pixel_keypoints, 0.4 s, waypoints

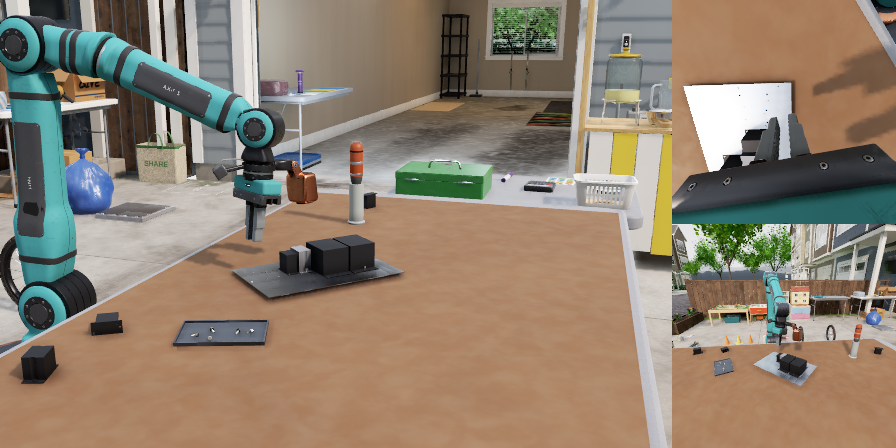R -173 23 1506, -9 98 18, -65 -19 74, 14. Camera 475, 0 -97 -25

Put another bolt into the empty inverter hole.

R404437471407525473405519478
